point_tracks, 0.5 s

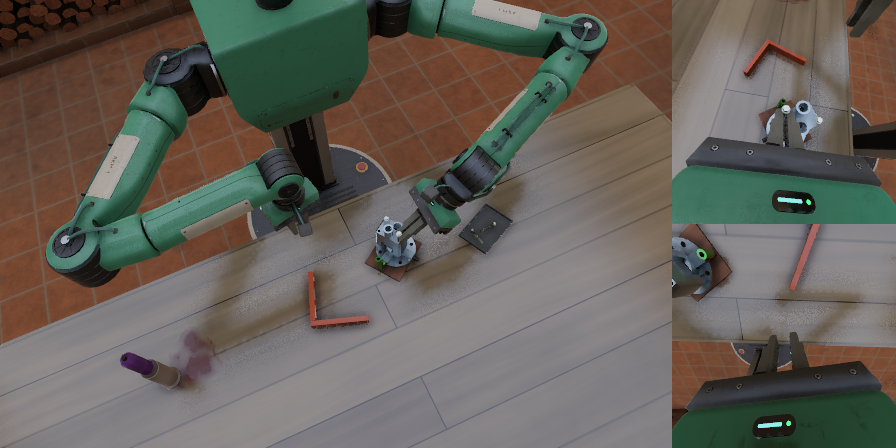R -82 3 1043, 9 45 89, -81 55 -19, 18. L 147 21 1027, -58 60 55, -39 -80 45, 4. Camera 1062, -9 -46 -88
0: (288.1, 197.2, 0.936)
1: (305.0, 219.8, 1.047)
2: (290.8, 229.2, 1.039)
10: (441.9, 198.0, 0.961)
11: (400.3, 228.3, 1.032)
12: (405.3, 237.1, 1.022)

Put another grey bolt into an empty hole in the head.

0: (288.2, 197.2, 0.937)
1: (305.0, 219.8, 1.047)
2: (290.8, 229.1, 1.039)
10: (441.6, 198.0, 0.963)
11: (400.4, 228.8, 1.034)
12: (404.7, 236.3, 1.025)
